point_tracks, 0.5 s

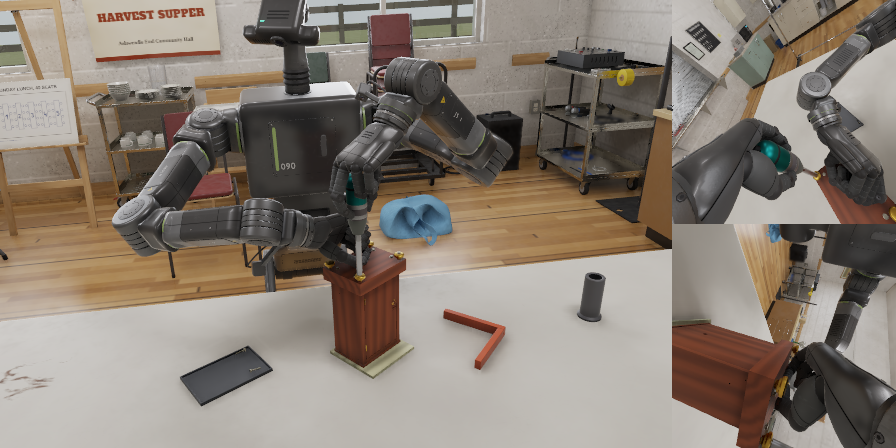R 65 70 979, 85 52 -6, 29 -39 87, 0, tips 17 39 105, 19 56 106, 7 44 68, -10 41 60, -22 40 55. L 35 -28 871, 2 93 37, 79 -24 56, 26, tips 15 -27 124, 23 -68 125, 6 -69 125, -10 -43 56, -22 -42 51. Base. Camera 654, -5 -92 -40
0: (315.1, 227.1, 0.986)
1: (368.8, 263.2, 0.971)
2: (371.4, 258.4, 0.988)
3: (0.017, 0.039, 0.105)
4: (0.019, 0.056, 0.106)
5: (0.007, 0.044, 0.068)
6: (-0.010, 0.041, 0.060)
7: (-0.022, 0.040, 0.055)
10: (356.0, 133.8, 0.826)
11: (367.0, 202.7, 0.884)
12: (345.4, 209.1, 0.858)
13: (0.015, -0.027, 0.124)
14: (0.023, -0.068, 0.125)
15: (0.006, -0.069, 0.125)
16: (-0.010, -0.043, 0.056)
17: (-0.022, -0.042, 0.051)
base: (0.000, 0.000, 0.000)

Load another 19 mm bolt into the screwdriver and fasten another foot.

0: (315.1, 229.8, 0.988)
1: (368.5, 266.1, 0.973)
2: (371.1, 261.2, 0.990)
3: (0.018, 0.040, 0.105)
4: (0.019, 0.055, 0.106)
10: (356.2, 134.0, 0.826)
11: (363.7, 203.9, 0.879)
12: (349.1, 208.2, 0.862)
13: (0.018, -0.053, 0.114)
14: (0.022, -0.055, 0.121)
15: (0.006, -0.055, 0.120)
16: (-0.011, -0.042, 0.056)
17: (-0.021, -0.042, 0.051)
